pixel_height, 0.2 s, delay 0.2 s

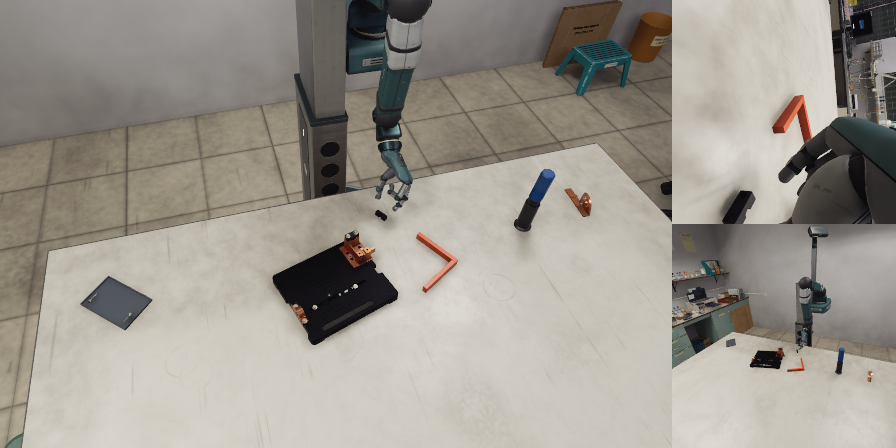R 149 991 924, -40 82 -41, 70 -1 -71, 29, tips 15 16 124, 15 78 126, 7 43 74. Base. Camera 1047, 0 76 65, 100 0 0

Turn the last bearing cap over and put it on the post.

R386200053495495506499t500500500i500501500m500500500
